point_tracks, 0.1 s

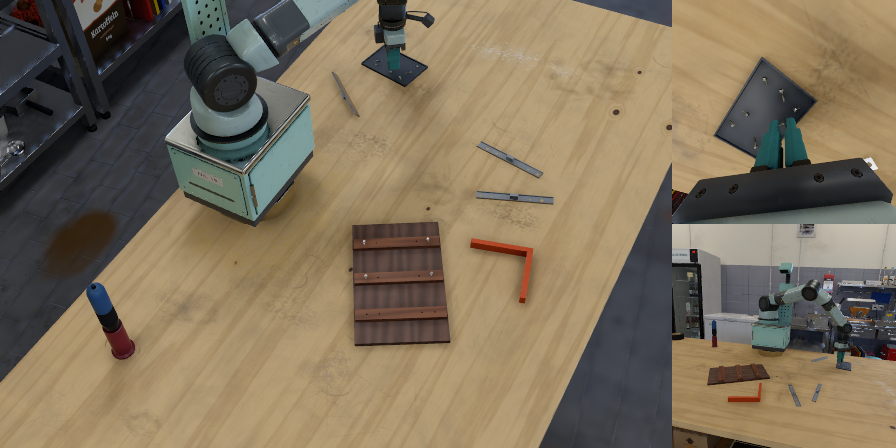R 147 -415 2189, 6 64 77, 11 76 -64, 10. Camera 1465, -6 -64 -77
0: (391.9, 23.4, 2.096)
1: (391.5, 57.7, 2.198)
2: (393.2, 65.2, 2.179)

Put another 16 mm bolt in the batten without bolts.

0: (391.7, 25.3, 2.101)
1: (391.3, 59.5, 2.202)
2: (393.0, 67.0, 2.183)
